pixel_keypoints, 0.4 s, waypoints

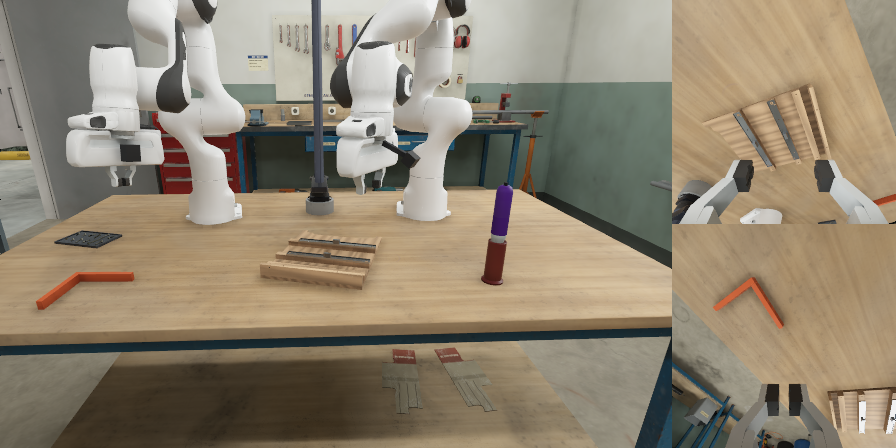R -481 -97 880, -4 98 21, 51 -16 84, 8. L 73 -84 856, -1 95 33, -57 27 -78, 54. Camera 1186, 0 -94 -33

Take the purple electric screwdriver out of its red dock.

R248385536248463554265459548 L591319437574413450599407431
